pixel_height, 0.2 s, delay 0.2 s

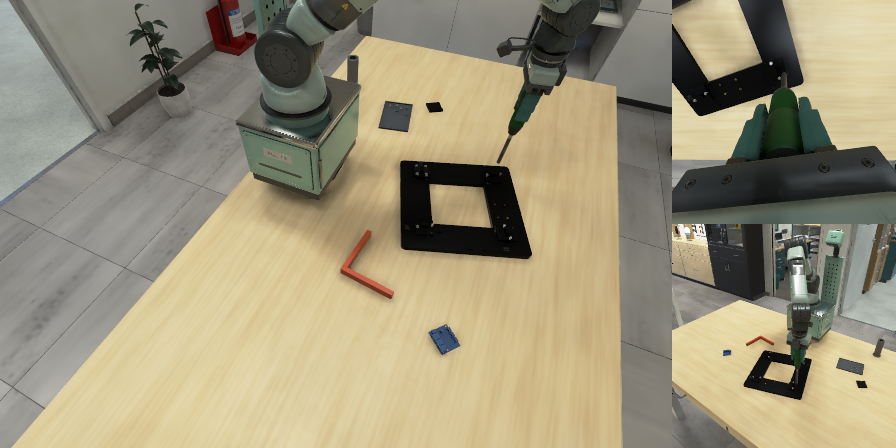R 437 520 739, 0 100 0, 24 0 97, 34. Camera 743, -1 79 61, 100 1 0

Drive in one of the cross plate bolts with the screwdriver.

R529120209500505499466
